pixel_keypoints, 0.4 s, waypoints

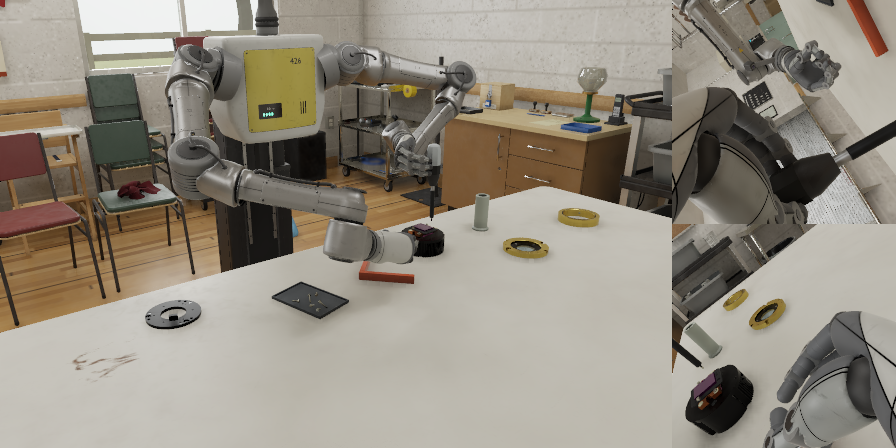R 136 47 1265, 5 8 100, 99 11 -6, 0, tips 18 39 122, 19 62 124, 7 47 81, -11 44 72. L 247 -145 1412, 70 34 -63, 71 -26 65, 27, tips 15 -28 134, 25 -70 135, 7 -71 135, -11 -71 131. Base. Camera 583, -2 -94 -35

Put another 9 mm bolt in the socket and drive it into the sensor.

R563525504555528503563529503t500500500i500499500m500501499r500500500 L559402505598418502591422509t498469489i498518494m499508497r500505499 B500500500
